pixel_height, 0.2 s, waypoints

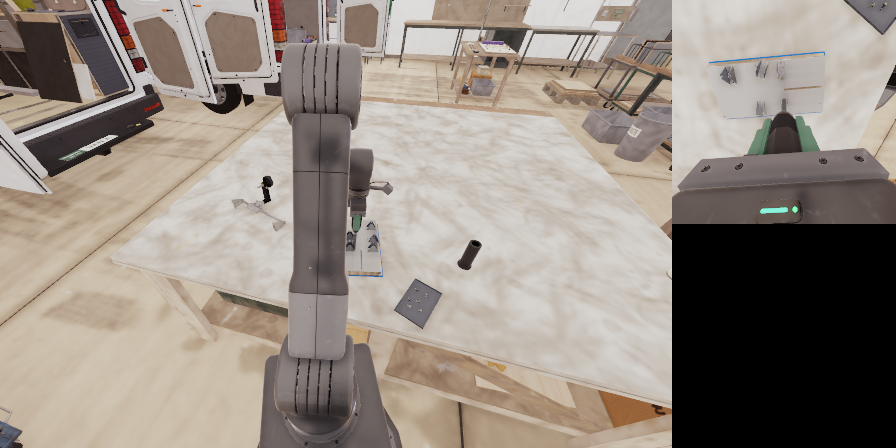R 68 578 627, 1 100 0, -4 0 -100, 32. Base. Camera 736, 0 68 73, 100 0 0

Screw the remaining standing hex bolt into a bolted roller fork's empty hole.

R355222154500500500490 B500500500
